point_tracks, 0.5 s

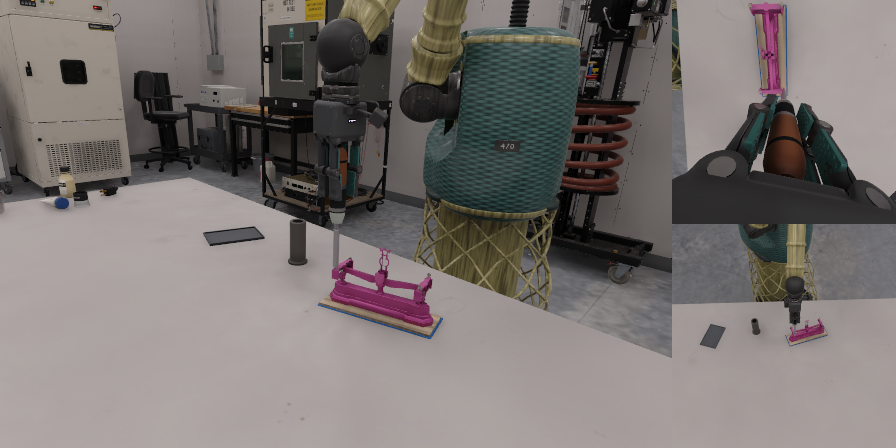R 4 -67 784, -3 95 32, -72 20 -66, 28. Camera 429, 3 -95 -32
0: (339.2, 116.7, 0.746)
1: (346.5, 183.6, 0.800)
2: (327.0, 187.5, 0.768)

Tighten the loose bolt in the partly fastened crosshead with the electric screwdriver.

0: (339.3, 116.7, 0.746)
1: (340.9, 184.7, 0.791)
2: (332.9, 186.3, 0.778)
